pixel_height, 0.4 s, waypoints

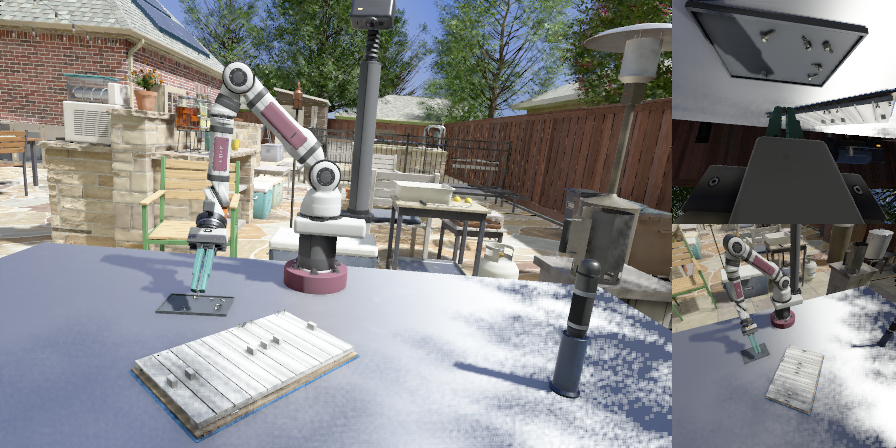R -264 334 829, 6 67 -74, 100 -1 8, 6. Camera 396, 2 21 98, 100 -7 0

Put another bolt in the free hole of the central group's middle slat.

R211282092554500507494
